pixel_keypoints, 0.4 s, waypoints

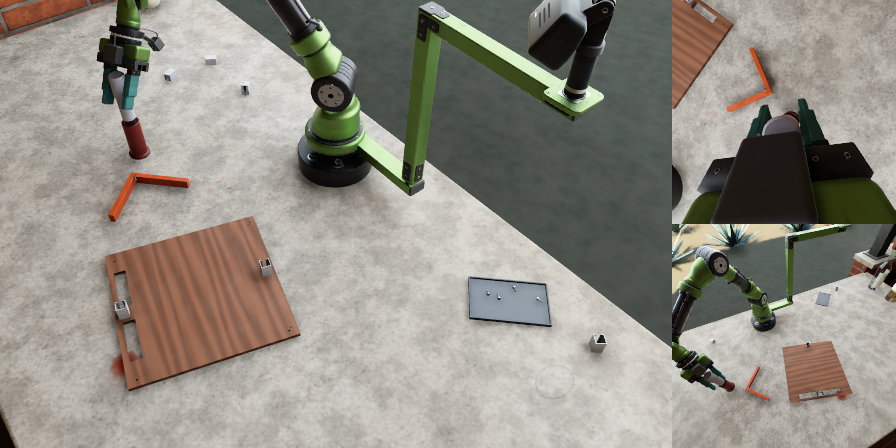R -465 -262 1342, -22 95 25, -93 -28 26, 39. Camera 970, 0 -68 -74

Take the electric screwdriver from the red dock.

R289223493291312494271305492
